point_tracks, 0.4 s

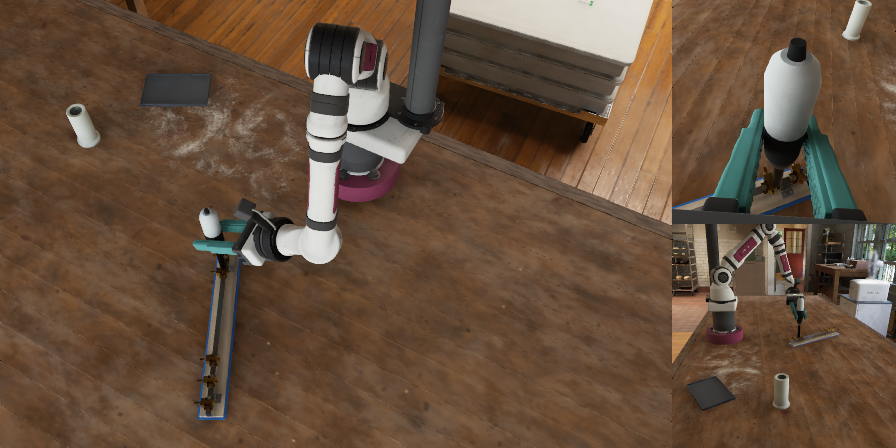R -218 19 1132, -81 -3 59, 39 -77 50, 30. Camera 1848, -1 -55 -84
0: (258.3, 237.2, 1.061)
1: (198.8, 246.1, 1.120)
2: (213.2, 223.2, 1.144)

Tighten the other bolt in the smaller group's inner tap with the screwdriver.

0: (258.2, 237.9, 1.063)
1: (203.3, 240.0, 1.129)
2: (209.0, 230.8, 1.139)
